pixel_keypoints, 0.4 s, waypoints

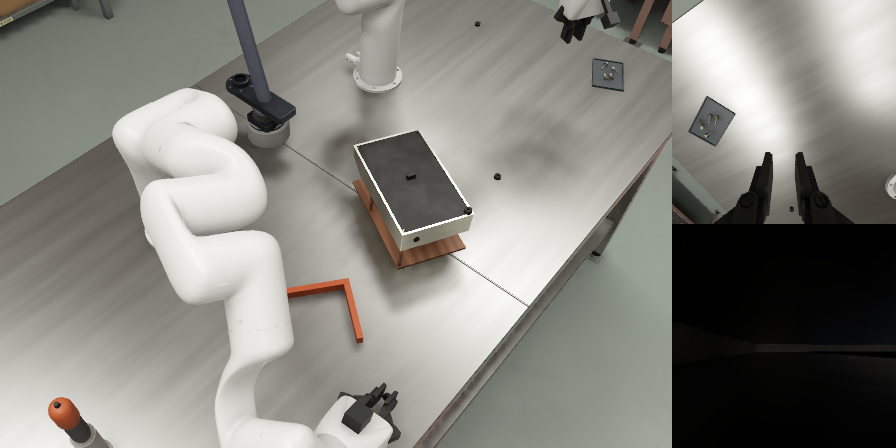R 77 296 1077, 54 -33 77, -80 -47 37, 15. L 536 -438 1450, 0 62 78, -94 27 -22, 23. Camera 1065, 0 -62 -79

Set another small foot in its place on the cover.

R504826502550770502537755500 L751141500
